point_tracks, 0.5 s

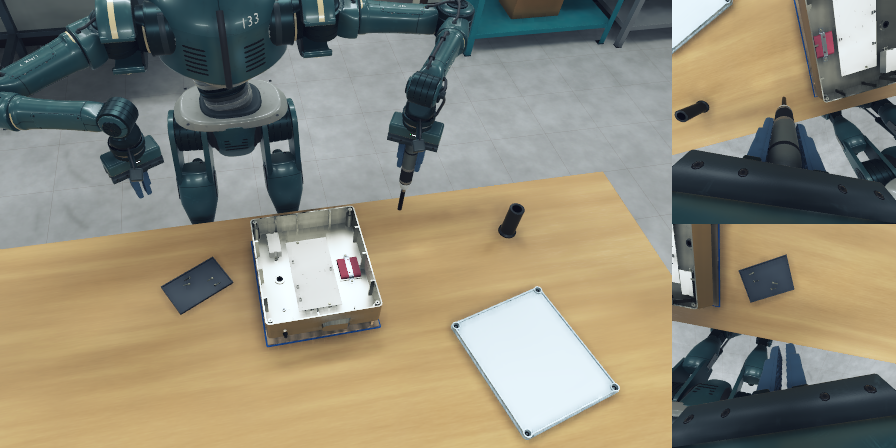R -422 -74 1248, -4 61 79, -80 45 -39, 8. L 167 -139 1303, -5 62 78, -95 -27 16, 30. Base. Camera 1978, 4 -62 -79
0: (128.6, 149.8, 1.153)
1: (148.1, 186.3, 1.253)
2: (136.1, 191.8, 1.242)
10: (416.3, 122.2, 1.210)
11: (397.5, 159.5, 1.307)
12: (418.7, 165.0, 1.299)
base: (0.000, 0.000, 0.000)

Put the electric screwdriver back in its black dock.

0: (128.6, 149.8, 1.153)
1: (148.3, 186.2, 1.254)
2: (135.9, 191.8, 1.242)
10: (469.0, 117.5, 1.216)
11: (452.8, 156.7, 1.311)
12: (461.3, 158.9, 1.308)
